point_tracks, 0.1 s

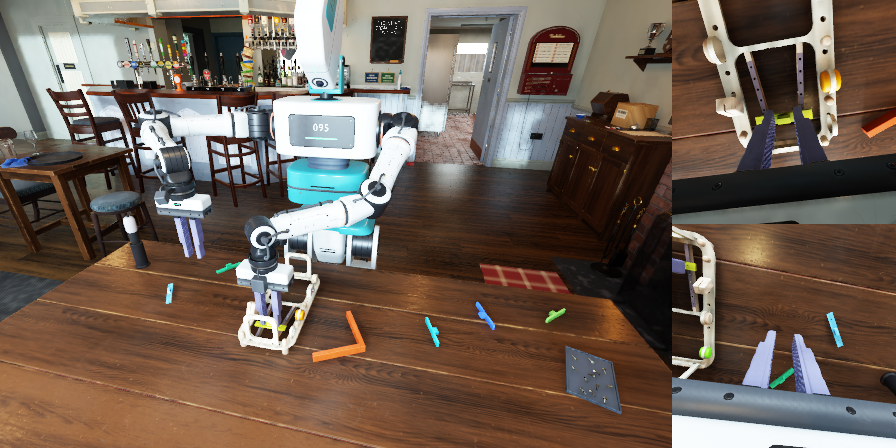R -389 77 880, 0 90 44, -98 -9 17, 24. L -170 249 832, 0 89 45, 98 10 -19, 27. Base. Camera 644, 1 -89 -45
0: (185.0, 211.3, 0.827)
1: (201.3, 251.9, 0.876)
2: (186.6, 250.2, 0.884)
10: (265.4, 281.2, 0.778)
11: (278.3, 320.0, 0.828)
12: (261.5, 317.1, 0.837)
base: (0.000, 0.000, 0.000)

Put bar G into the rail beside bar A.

10: (264.6, 277.5, 0.773)
11: (277.6, 316.7, 0.823)
12: (260.7, 314.0, 0.831)
